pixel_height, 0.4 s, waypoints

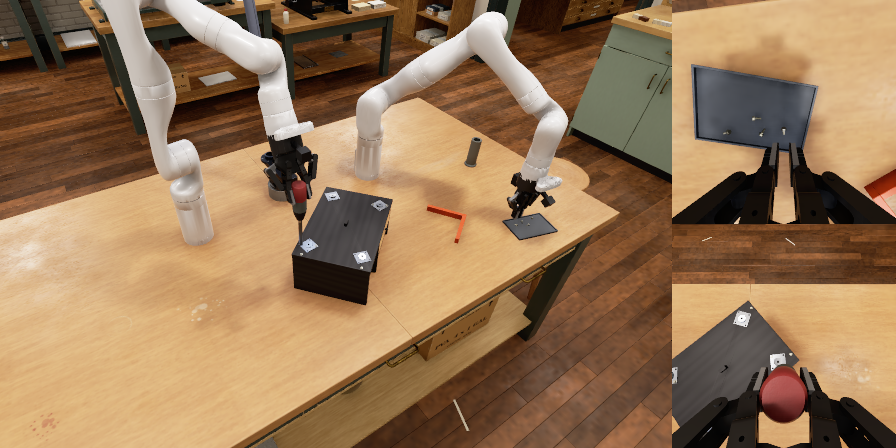R -76 618 810, 23 91 -34, -84 0 -55, 35. L 614 876 1066, 0 100 0, -89 0 -45, 11. Camera 932, 1 66 75, 100 -2 0

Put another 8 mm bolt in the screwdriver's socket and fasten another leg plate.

R297193309501500500491 L516214040
